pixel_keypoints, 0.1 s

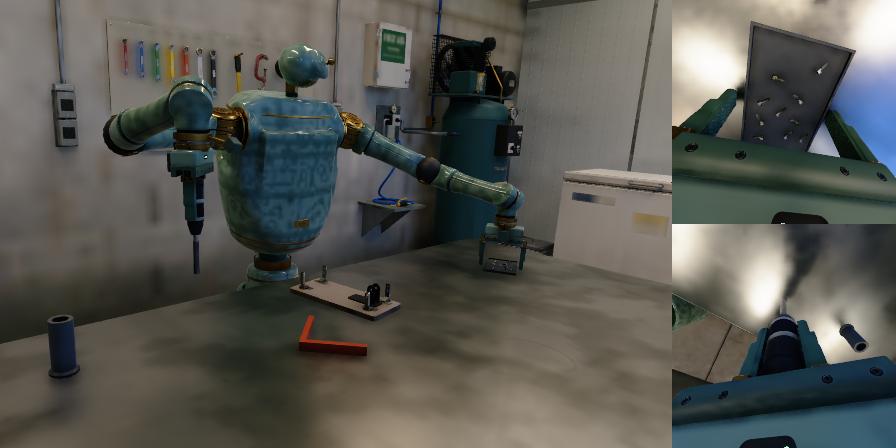R -274 -24 967, -3 98 21, -5 21 -98, 33. L 524 124 1586, -4 98 21, 93 11 -35, 109. Base. Camera 447, 4 -98 -21

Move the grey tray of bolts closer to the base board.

R357386500360478484357481517 L667502500677560505648553496 B500500500
